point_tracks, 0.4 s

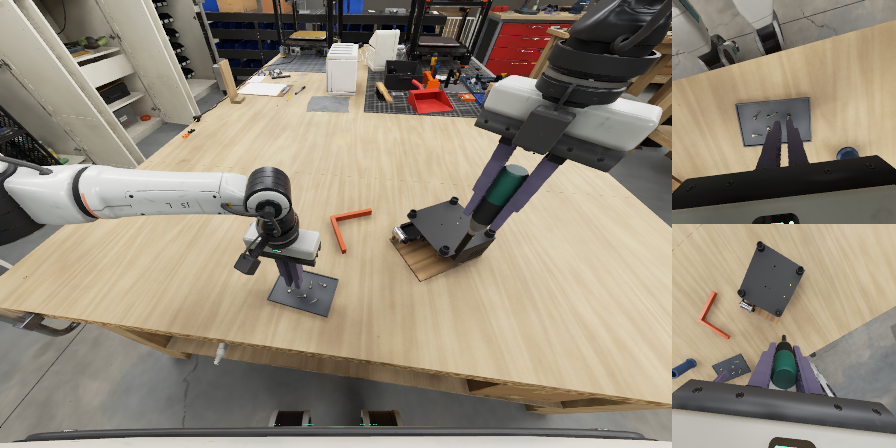R 227 -16 340, -1 66 75, 67 56 -49, 30. L -96 130 515, 0 67 74, -98 -16 15, 10. Base. Head 0 48. Camera 511, 0 -67 -74
0: (538.6, 137.2, 0.250)
1: (468.6, 203.9, 0.352)
2: (501.4, 221.5, 0.328)
10: (284.5, 249.2, 0.426)
11: (287.0, 278.4, 0.517)
12: (299.5, 281.1, 0.513)
base: (0.000, 0.000, 0.000)
head: (-0.002, 0.838)

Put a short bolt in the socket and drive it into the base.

0: (539.1, 136.5, 0.250)
1: (478.2, 208.5, 0.344)
2: (491.3, 215.6, 0.334)
10: (282.6, 248.8, 0.426)
11: (286.3, 276.0, 0.520)
12: (296.2, 282.9, 0.509)
